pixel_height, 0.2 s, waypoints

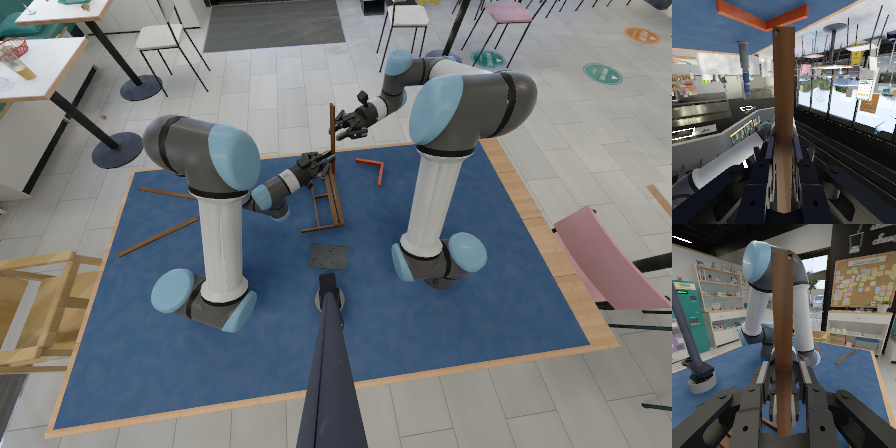R 8 544 599, -78 -1 -63, -63 1 78, 32. L -30 630 569, 77 0 63, -63 0 77, 18. Camera 843, 0 90 43, 100 0 0

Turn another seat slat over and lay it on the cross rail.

R337131299501499500476 L327156213500500500491
